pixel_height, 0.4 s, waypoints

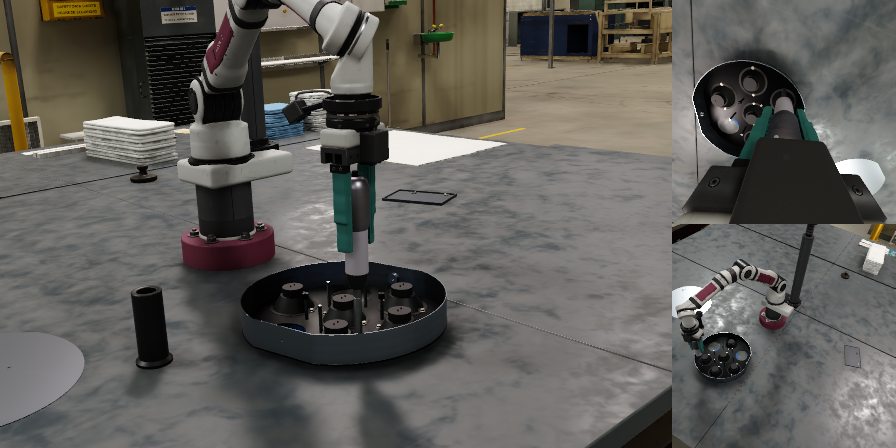R 12 272 909, -1 100 0, -60 -1 -80, 35. Camera 435, -1 27 96, 100 5 0

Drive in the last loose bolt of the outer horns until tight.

R355240158500500500465
